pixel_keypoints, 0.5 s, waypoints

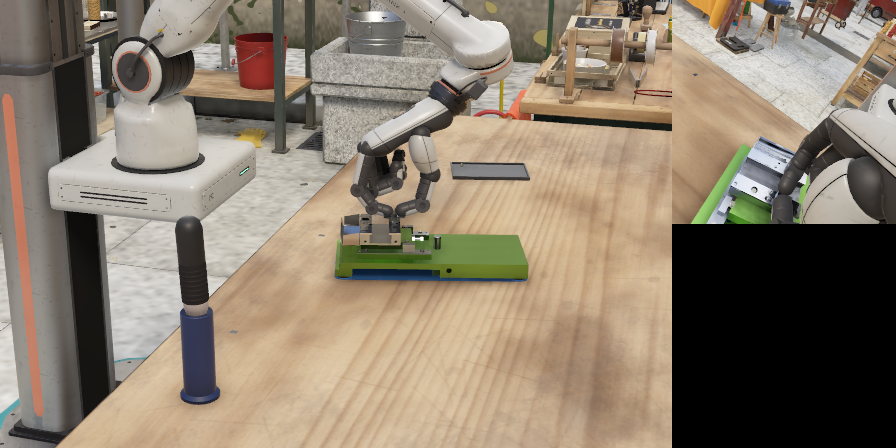R 89 -8 1741, -1 99 13, -100 -2 5, 0, tips 25 53 155, 27 77 156, 9 64 89, -14 61 80, -31 60 72. Base. Camera 1415, 0 -94 -34

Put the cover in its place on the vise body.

R556377498563492499547492499t501510495i501491494m500500500r500500500l501499500 B500500500
